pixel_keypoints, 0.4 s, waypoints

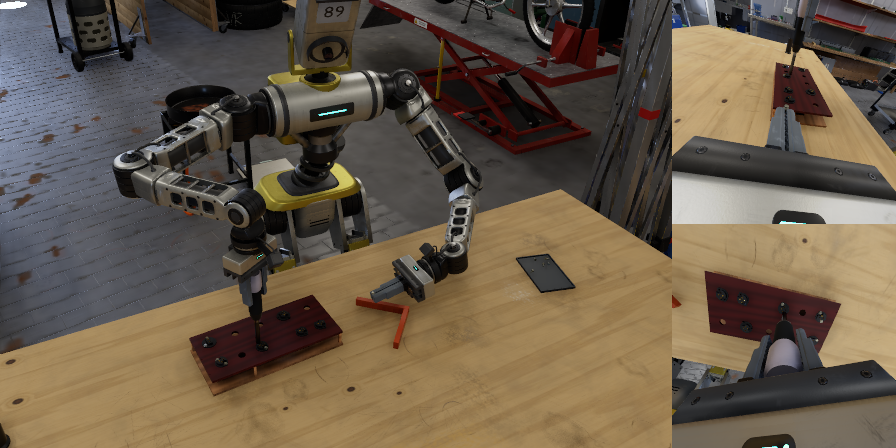R -168 144 1315, 1 83 55, -57 46 -68, 34. L 93 163 1452, -89 40 -23, -42 -49 77, 2. Base. Camera 1794, 0 -84 -55

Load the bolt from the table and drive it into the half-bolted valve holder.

R412535505421601496414609513 L581571498534601495538606499 B500500500
